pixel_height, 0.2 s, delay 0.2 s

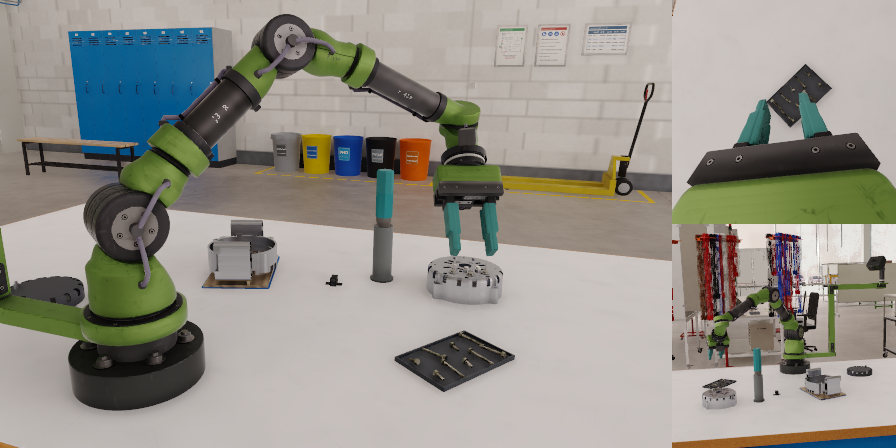R 202 224 716, 1 78 -62, -100 0 0, 42. Camera 383, 0 26 97, 100 -1 0

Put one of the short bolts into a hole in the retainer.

R464274116481472498490
